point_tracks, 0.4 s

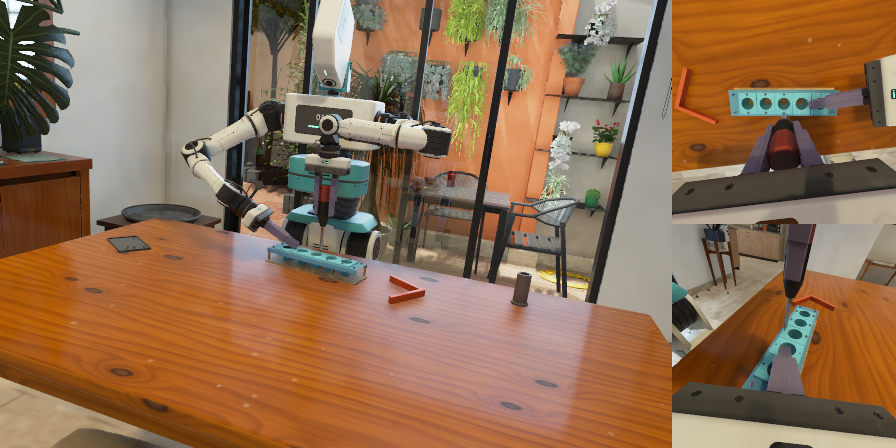R -130 63 1545, 80 59 -2, -18 21 -96, 0. L -36 -39 1507, -8 97 24, -94 -16 30, 34. Base. Camera 500, 10 -97 -23
0: (262.4, 220.2, 1.548)
1: (294.1, 242.3, 1.555)
2: (292.4, 243.9, 1.536)
10: (326.3, 170.9, 1.478)
11: (314.8, 208.8, 1.515)
12: (331.5, 211.5, 1.499)
base: (0.000, 0.000, 0.000)

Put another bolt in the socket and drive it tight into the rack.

0: (262.5, 221.0, 1.548)
1: (294.1, 243.3, 1.556)
2: (292.3, 245.0, 1.536)
10: (326.4, 171.9, 1.478)
11: (320.1, 210.6, 1.510)
12: (326.3, 211.6, 1.504)
